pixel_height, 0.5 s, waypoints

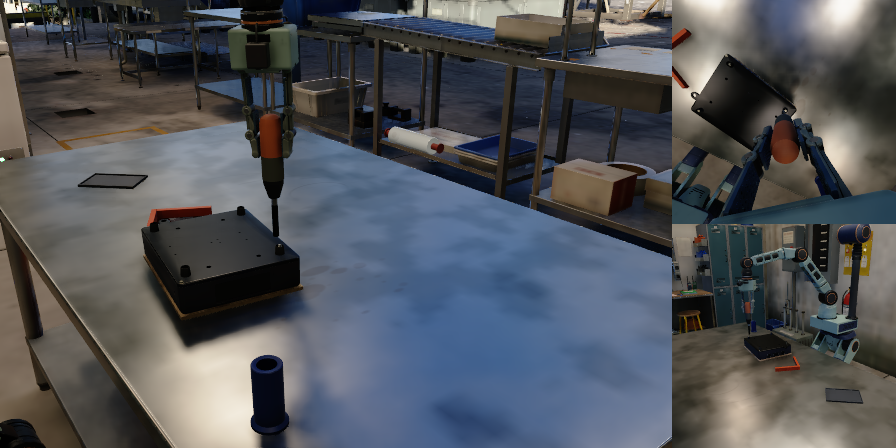R -106 275 1006, 3 100 2, 99 -2 -14, 36. Base. Camera 532, 0 38 92, 100 1 0

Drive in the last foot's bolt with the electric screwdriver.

R264154241500500500491 B500500500
